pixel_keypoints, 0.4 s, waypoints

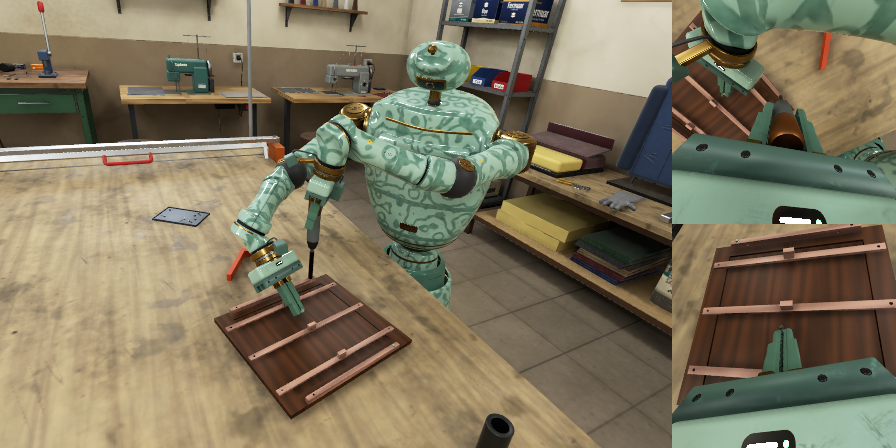R -86 188 879, 50 87 -5, -62 31 -72, 2. L -55 -8 929, -28 83 48, 23 -43 87, 30. Base. Camera 598, 8 -89 -45

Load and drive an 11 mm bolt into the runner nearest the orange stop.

R434558503463626500458631506 L490428501477492487475497515 B500500500
